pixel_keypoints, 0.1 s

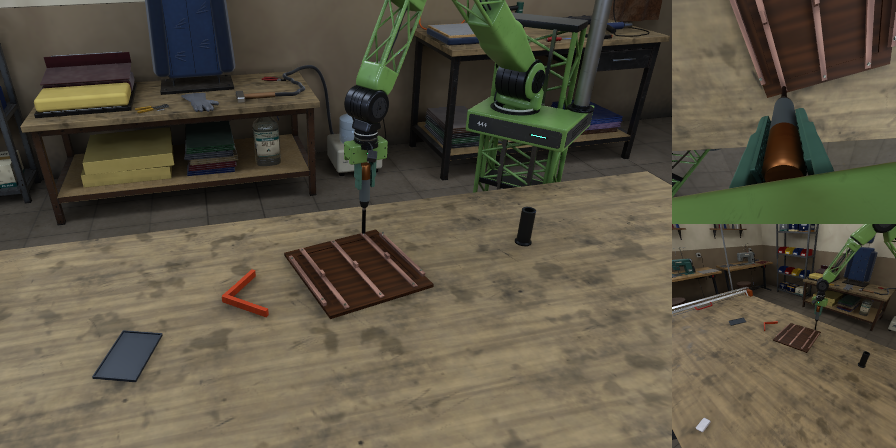R 81 -103 1586, 1 87 49, -91 21 -35, 30. Base. Camera 874, -1 -87 -50

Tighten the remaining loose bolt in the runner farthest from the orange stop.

R528387501533444500522448502 B500500500
